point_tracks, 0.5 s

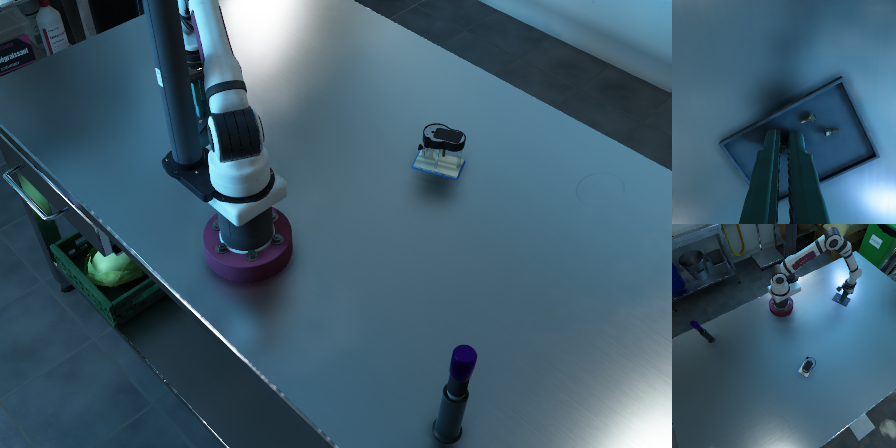R -306 -262 1739, -1 69 73, -83 40 -38, 6. Camera 1102, 1 -69 -73
0: (195.8, 65.9, 1.652)
1: (207.5, 107.6, 1.744)
2: (197.4, 111.4, 1.734)

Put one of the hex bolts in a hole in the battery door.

0: (209.7, 50.2, 1.613)
1: (224.9, 95.1, 1.699)
2: (217.2, 98.7, 1.692)
